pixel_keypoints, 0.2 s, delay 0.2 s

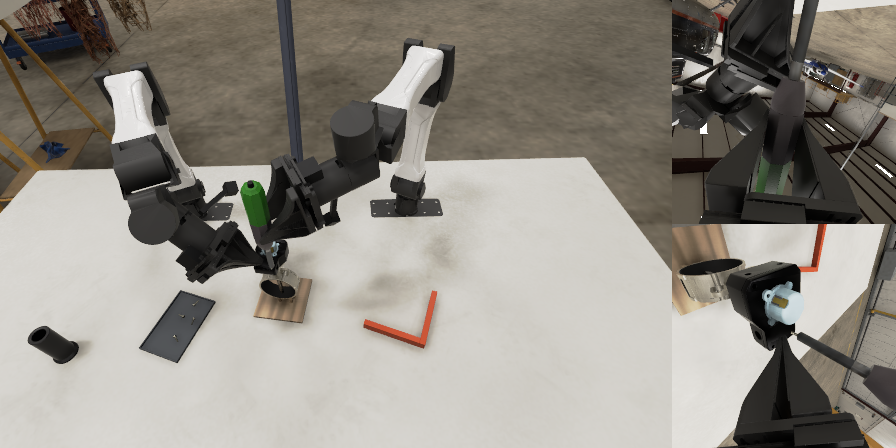R -145 64 639, 70 63 35, 70 -50 -52, 0. L -113 12 541, -89 44 -12, 44 75 -50, 30. Camera 717, -3 -66 -75

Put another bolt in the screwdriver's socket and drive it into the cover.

R367489500416555502425546498 L495462505432526510423497500
